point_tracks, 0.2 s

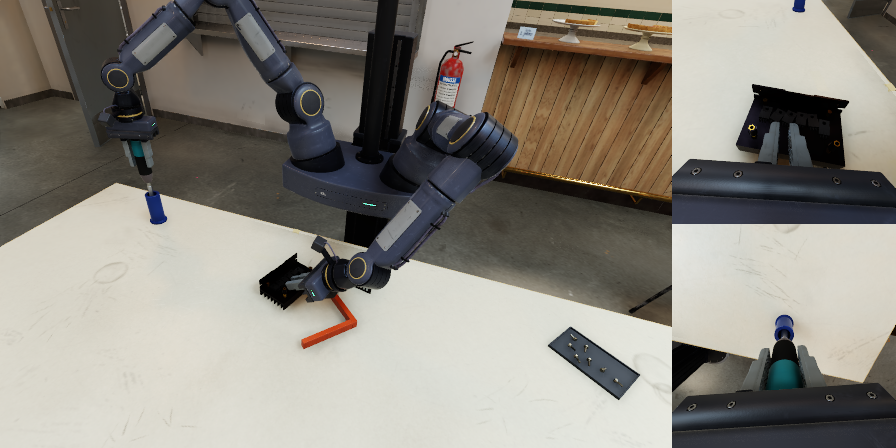R -525 -168 992, -5 82 57, -100 -4 -3, 33. L -101 141 879, -75 21 63, 49 -47 73, 11. Base. Camera 1420, 6 -82 -57
0: (128.7, 116.9, 0.925)
1: (150.4, 161.2, 0.993)
2: (130.4, 160.3, 0.992)
10: (330.0, 276.0, 0.804)
11: (296.5, 278.0, 0.891)
12: (289.2, 285.6, 0.868)
base: (0.000, 0.000, 0.000)

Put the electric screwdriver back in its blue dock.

0: (130.8, 124.0, 0.936)
1: (150.4, 167.2, 1.005)
2: (134.2, 166.4, 1.003)
10: (330.0, 276.5, 0.805)
11: (296.6, 278.6, 0.892)
12: (289.3, 286.2, 0.870)
